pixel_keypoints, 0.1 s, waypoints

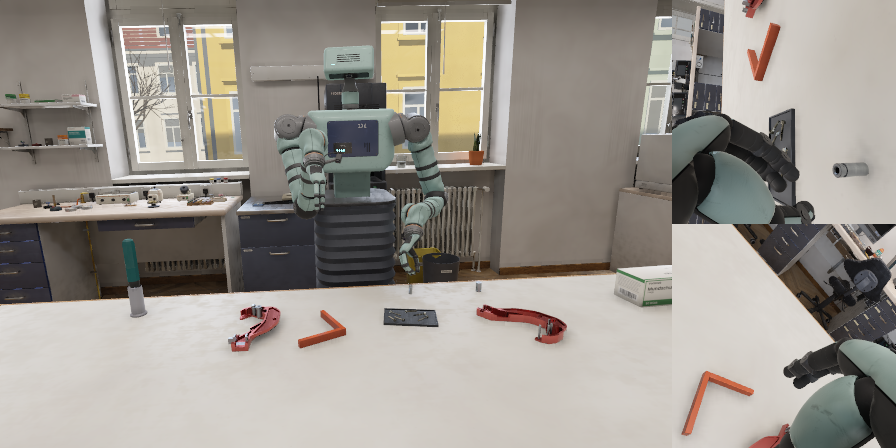R -46 -57 1146, 3 97 22, 5 22 -97, 81, tips 13 -10 103, 18 89 104, 3 89 105. L 255 151 1282, 35 92 -17, 73 -16 67, 19, tips 13 -26 103, 18 -56 104, 3 -58 104. Base. Camera 515, -3 -97 -22

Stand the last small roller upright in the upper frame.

R482407500 L569516484581567497577570500t500504502i500499501m500500501 B500501500
